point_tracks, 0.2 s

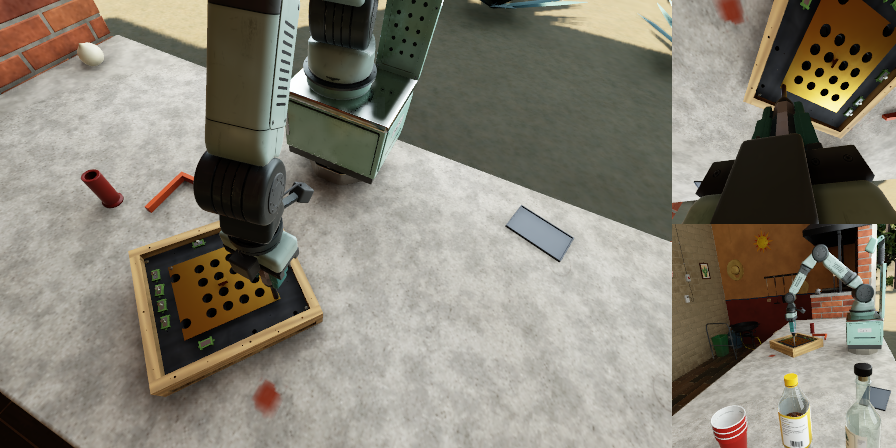R -111 81 504, -6 54 84, -88 -42 21, 29. Camera 644, 6 -54 -84
0: (257.0, 235.0, 0.403)
1: (280.4, 278.7, 0.498)
2: (255.5, 265.2, 0.509)

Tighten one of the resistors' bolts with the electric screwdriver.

0: (257.7, 236.1, 0.408)
1: (273.2, 275.3, 0.506)
2: (263.2, 269.9, 0.510)
